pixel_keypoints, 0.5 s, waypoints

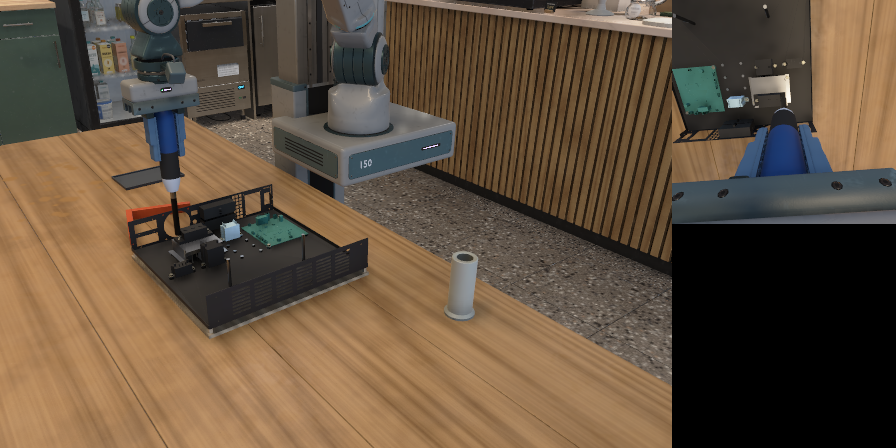R -281 -122 1012, 0 90 43, -79 26 -56, 32. Base. Camera 1304, 0 -90 -43

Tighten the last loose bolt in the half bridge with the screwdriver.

R324288503344391500320398506 B500500500
